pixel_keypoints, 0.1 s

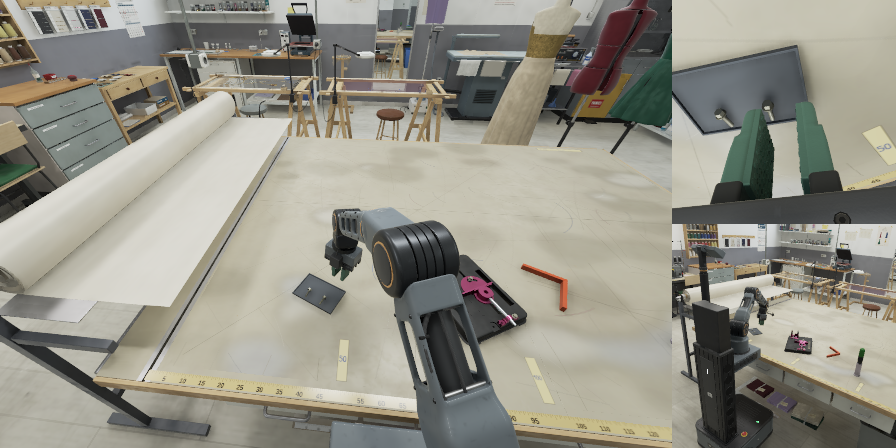R 15 147 817, -8 81 58, 83 37 -41, 19. Base. Camera 1502, 0 -77 -64

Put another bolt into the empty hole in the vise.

R490532527483571525494578528 B500500500
